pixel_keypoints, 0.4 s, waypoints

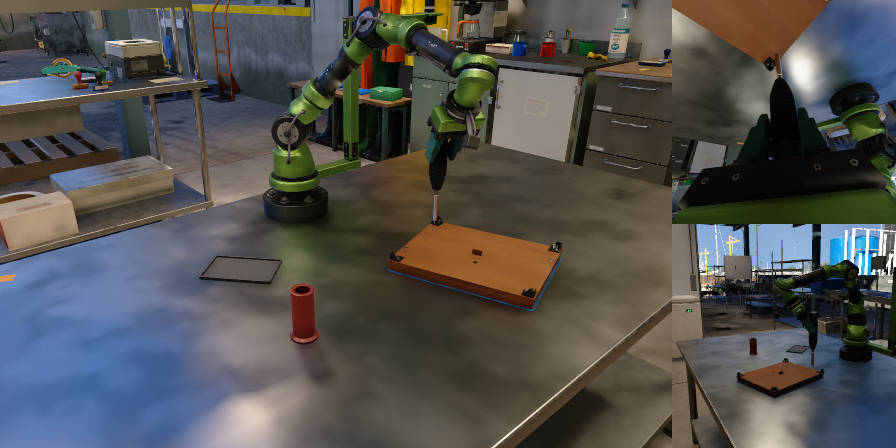R 223 -150 1138, -15 55 82, -95 14 -26, 39. Camera 534, -2 -91 -40

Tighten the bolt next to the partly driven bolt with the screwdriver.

R624329524615387521595390523
